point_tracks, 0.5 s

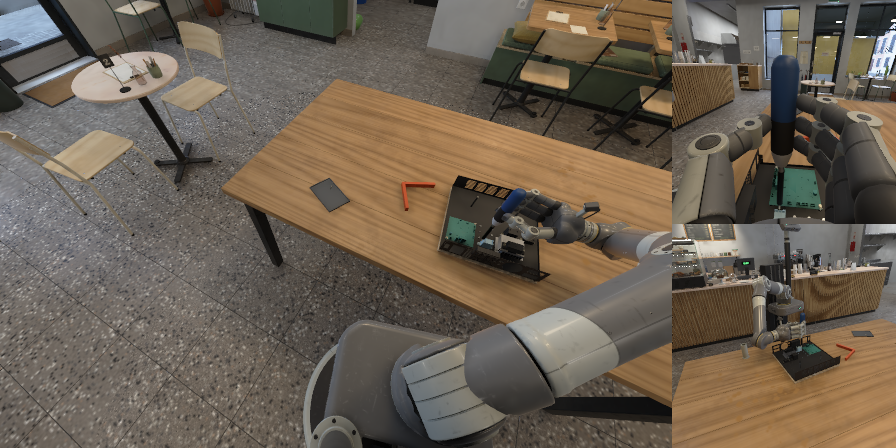R 488 -36 722, -95 -30 12, 31 -77 55, 25, tips 0 -26 175, 30 22 177, 0 22 178, -30 23 178. Base. Head 12 56. Camera 781, 0 -56 -83
0: (554.7, 222.9, 0.707)
1: (510.0, 216.4, 0.709)
2: (509.1, 204.3, 0.734)
3: (0.000, -0.026, 0.175)
4: (0.030, 0.022, 0.177)
5: (0.000, 0.022, 0.178)
6: (-0.030, 0.023, 0.178)
base: (0.000, 0.000, 0.000)
head: (0.209, 0.977)

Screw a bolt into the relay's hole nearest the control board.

0: (551.9, 224.9, 0.715)
1: (507.5, 216.4, 0.721)
2: (507.0, 208.3, 0.738)
3: (0.000, -0.003, 0.165)
4: (0.030, 0.011, 0.174)
5: (0.000, 0.008, 0.173)
6: (-0.030, 0.009, 0.173)
